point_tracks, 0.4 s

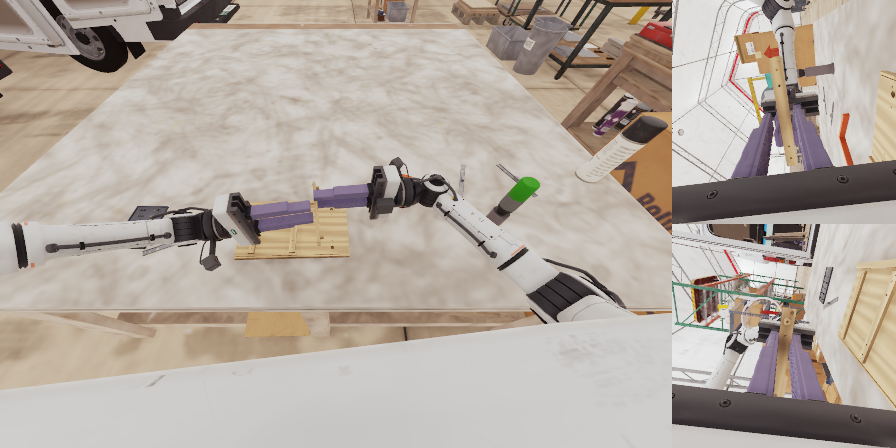R -37 -55 498, -99 8 -6, 0 57 82, 16. L -63 -24 478, 99 -14 2, 7 56 83, 30. Base. Camera 550, 0 -57 -82
0: (371.4, 194.1, 0.505)
1: (317.7, 192.7, 0.484)
2: (318.7, 203.3, 0.513)
10: (249.3, 219.4, 0.476)
11: (307.3, 218.3, 0.498)
12: (303.2, 204.2, 0.457)
base: (0.000, 0.000, 0.000)

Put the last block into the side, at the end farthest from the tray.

0: (371.3, 194.1, 0.505)
1: (317.9, 195.1, 0.490)
2: (318.5, 201.1, 0.506)
10: (252.8, 218.7, 0.476)
11: (309.5, 213.7, 0.486)
12: (308.0, 208.0, 0.470)
